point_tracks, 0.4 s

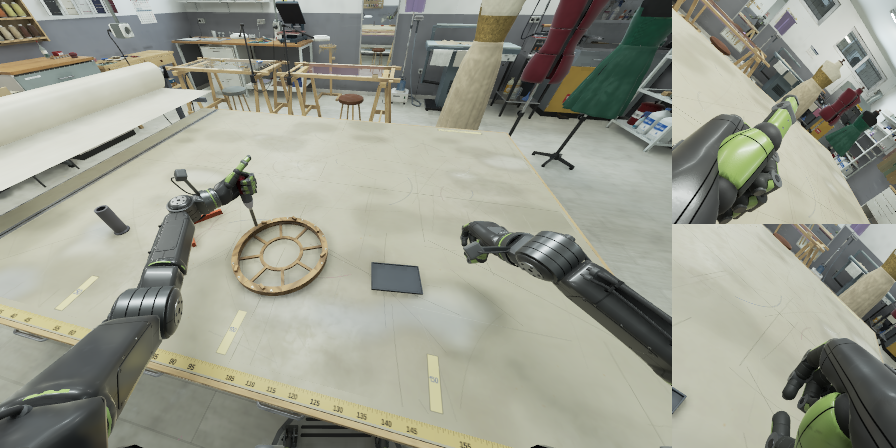R 337 69 585, 1 54 84, 5 -84 54, 4, tips 18 33 107, 18 61 107, 7 43 74, -10 40 66, -21 39 59. L -222 -129 681, 100 -2 9, 7 75 -66, 0, tips 65 -95 79, 23 -33 63, 5 -30 62, -11 -29 63, -28 -45 75. Base. Head 0 45. Camera 1365, 0 -71 -71
0: (490.2, 225.0, 0.485)
1: (465.1, 253.7, 0.579)
2: (462.7, 245.4, 0.592)
3: (0.018, 0.033, 0.107)
4: (0.018, 0.061, 0.107)
5: (0.007, 0.043, 0.074)
6: (-0.010, 0.040, 0.066)
7: (-0.021, 0.039, 0.059)
10: (220.8, 180.6, 0.671)
11: (261.4, 182.6, 0.675)
12: (262.4, 178.5, 0.688)
13: (0.065, -0.095, 0.079)
14: (0.023, -0.033, 0.063)
15: (0.005, -0.030, 0.062)
16: (-0.011, -0.029, 0.063)
17: (-0.028, -0.045, 0.075)
base: (0.000, 0.000, 0.000)
head: (0.001, 0.787)

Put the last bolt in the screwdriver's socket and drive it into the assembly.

0: (489.9, 224.9, 0.485)
1: (465.0, 253.6, 0.579)
2: (462.6, 245.3, 0.592)
3: (0.018, 0.034, 0.107)
5: (0.007, 0.044, 0.074)
6: (-0.010, 0.041, 0.066)
10: (221.6, 182.7, 0.676)
11: (261.9, 184.5, 0.679)
12: (262.8, 180.5, 0.693)
13: (0.064, -0.096, 0.079)
14: (0.022, -0.036, 0.061)
15: (0.005, -0.034, 0.057)
16: (-0.012, -0.033, 0.058)
17: (-0.029, -0.045, 0.074)
